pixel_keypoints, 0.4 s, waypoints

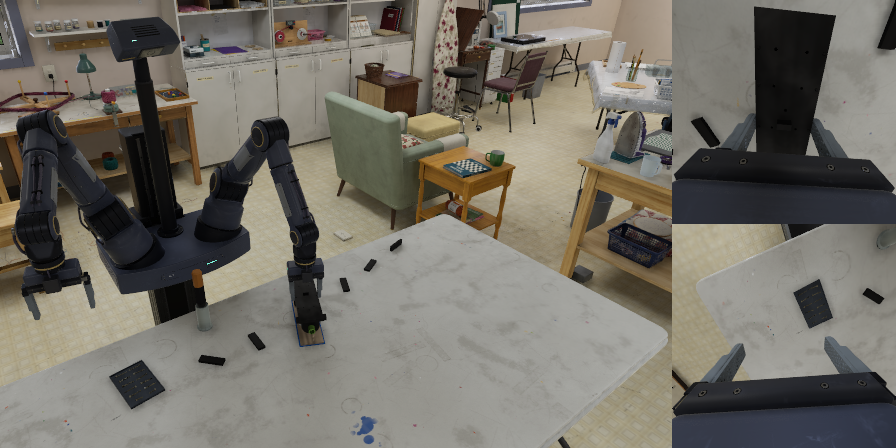R -654 203 1201, 0 87 50, 93 -18 31, 110. L -96 226 1594, -1 88 47, 98 -9 17, 74. Base. Camera 1081, 1 -87 -50

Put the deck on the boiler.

R216563500200633500259615500 L468557499487600501452607498 B500500500
